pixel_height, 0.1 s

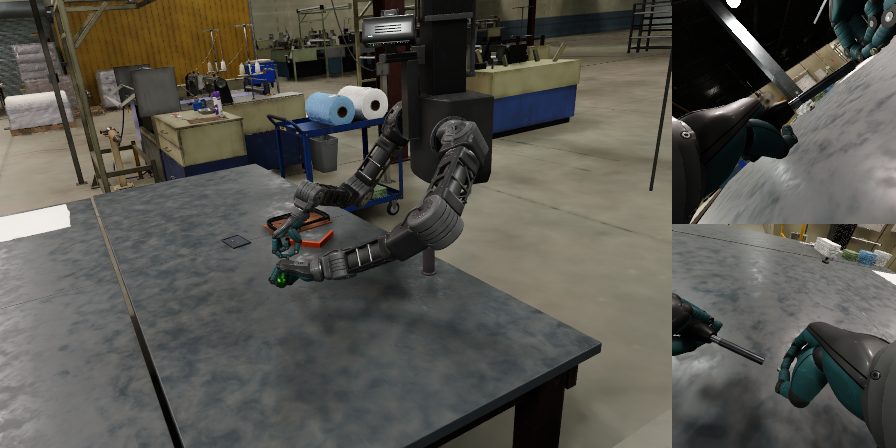R -204 671 1455, 10 94 -34, -100 9 -4, 0, tips 18 38 106, 20 51 108, 7 44 66, -10 42 58. L -237 687 1288, -70 71 -6, 71 69 -12, 0, tips 35 -64 103, 20 -37 68, 5 -37 67, -9 -34 62. Base. Camera 772, -3 36 93, 100 8 0

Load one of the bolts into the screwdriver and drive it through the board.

R287258101500499499501t500503499i500497499m500500501r500501501 L272287084500500500500t499499500i501490490m500490491r499493491 B500500500
